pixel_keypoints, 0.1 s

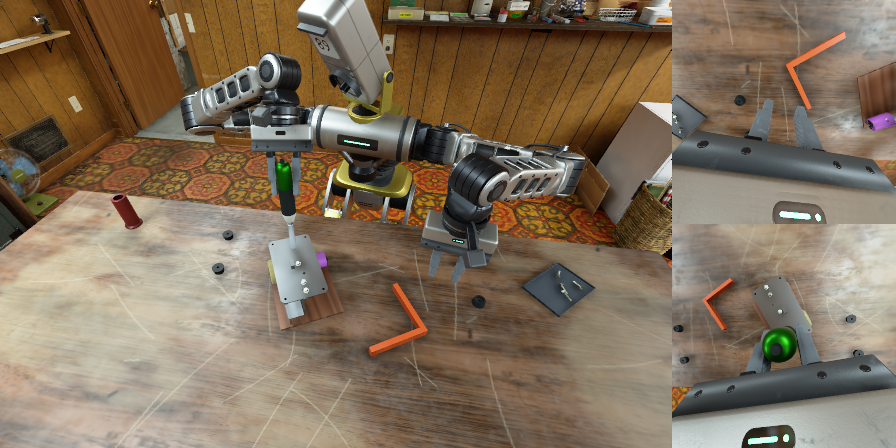R -100 -71 618, 0 96 29, -100 0 0, 31. L 203 90 582, 0 74 68, -94 -23 26, 30. Base. Camera 635, -1 -73 -68

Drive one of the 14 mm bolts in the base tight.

R446356503455449505444449505 L624500500 B500500500
